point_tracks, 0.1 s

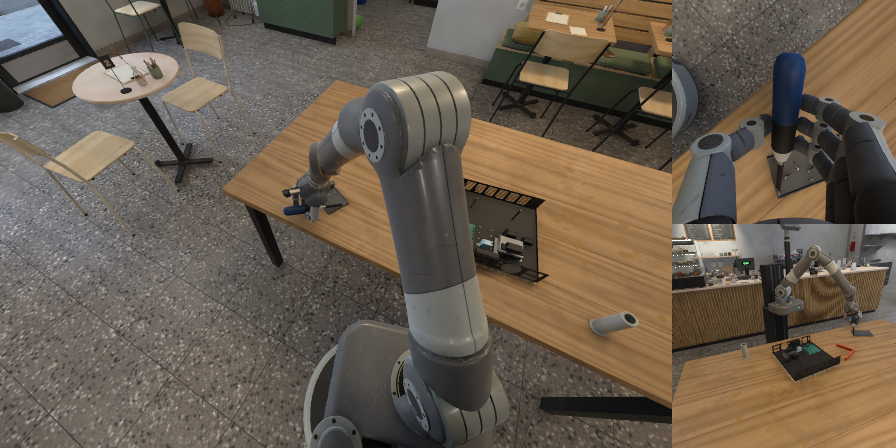R -104 -56 915, -28 41 87, -33 -89 31, 25, tips 0 -24 176, 30 25 178, 0 24 177, -30 24 177. Base. Head 12 56. Camera 788, 0 -56 -83
0: (312.6, 189.4, 0.811)
1: (307.6, 212.7, 0.908)
2: (303.8, 201.6, 0.922)
3: (0.000, -0.024, 0.176)
4: (0.030, 0.025, 0.178)
5: (0.000, 0.024, 0.177)
6: (-0.030, 0.024, 0.177)
base: (0.000, 0.000, 0.000)
head: (0.209, 0.977)

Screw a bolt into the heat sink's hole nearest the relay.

0: (314.9, 189.5, 0.810)
1: (308.7, 211.0, 0.909)
2: (306.2, 203.5, 0.919)
3: (0.000, -0.001, 0.166)
4: (0.030, 0.012, 0.173)
5: (0.000, 0.012, 0.174)
6: (-0.030, 0.010, 0.173)
